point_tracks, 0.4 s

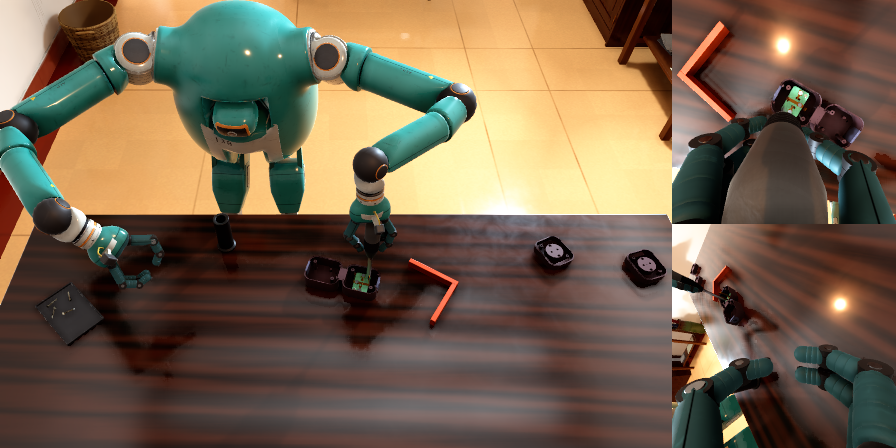R -396 102 1236, 69 50 53, -60 80 3, 20, tips 0 -19 129, 12 18 131, -12 18 131. L 78 48 1307, 4 72 70, -98 15 -11, 26, tips 0 23 145, 12 -25 146, -12 -15 144. Base. Camera 1935, 1 -64 -77
0: (104.4, 243.2, 1.173)
1: (159.4, 262.3, 1.236)
2: (148.5, 277.0, 1.237)
3: (0.000, -0.019, 0.129)
4: (0.012, 0.018, 0.131)
5: (-0.012, 0.018, 0.131)
10: (369.1, 205.3, 1.224)
11: (359.1, 245.2, 1.305)
12: (378.4, 242.1, 1.310)
13: (0.000, 0.023, 0.145)
14: (0.012, -0.025, 0.146)
15: (-0.012, -0.015, 0.144)
base: (0.000, 0.000, 0.000)

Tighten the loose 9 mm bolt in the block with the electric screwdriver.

0: (104.5, 243.3, 1.173)
1: (159.5, 262.4, 1.236)
2: (148.6, 277.1, 1.237)
3: (0.000, -0.020, 0.129)
5: (-0.012, 0.019, 0.131)
10: (369.1, 205.9, 1.225)
11: (359.1, 245.6, 1.306)
12: (378.4, 242.5, 1.311)
